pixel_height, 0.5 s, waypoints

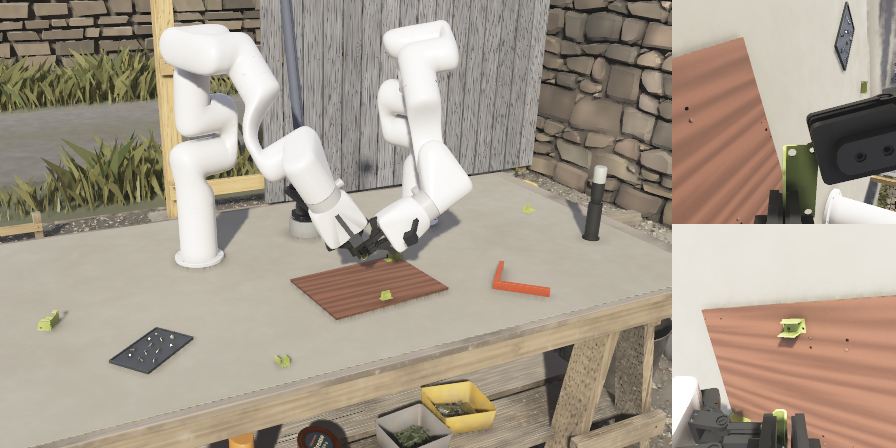R 50 624 1481, 46 83 31, -80 54 -27, 8. L 81 648 1534, -80 54 -26, -54 -84 -7, 1. Camera 765, 0 36 93, 100 -1 0

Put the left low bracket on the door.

R341250156491495509518 L364246115518488495499
